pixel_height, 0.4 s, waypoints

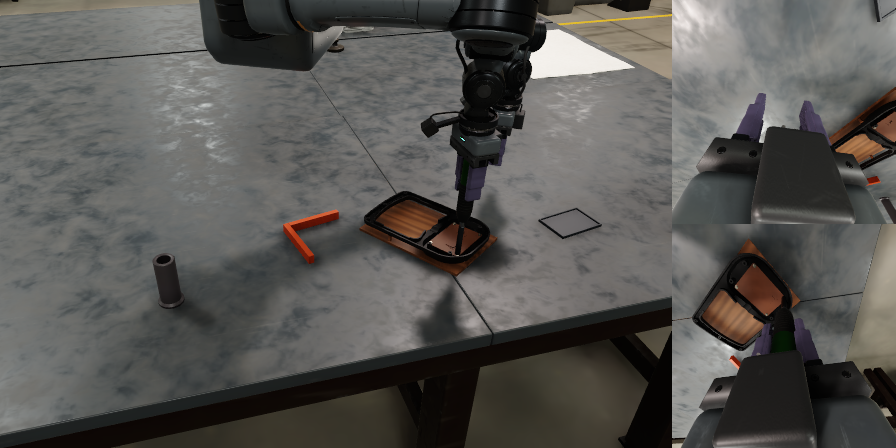R 252 581 979, 0 100 0, 30 0 -95, 31. L 388 666 1282, 1 100 0, -33 0 -94, 50. Base. Camera 758, 0 56 83, 100 0 0

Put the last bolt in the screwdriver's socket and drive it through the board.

R465190171500500500469 L496154091 B500500500
